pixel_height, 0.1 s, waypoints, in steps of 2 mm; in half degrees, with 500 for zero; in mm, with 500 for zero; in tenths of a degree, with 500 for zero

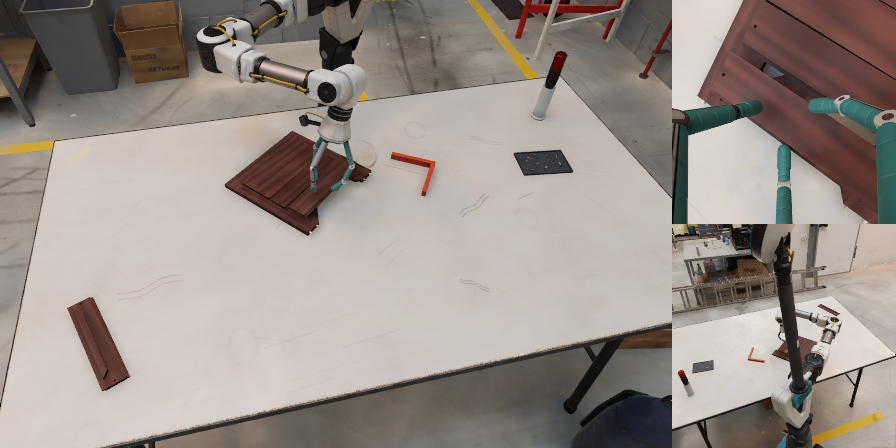R -31 968 982, -22 95 -21, 53 30 79, 56, tips 0 -32 200, 30 18 200, -30 18 200. Base. Camera 1783, 1 76 66, 100 -1 0

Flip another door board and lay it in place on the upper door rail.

R320188399497502501485t500500500i457491487m544494486 B500500500
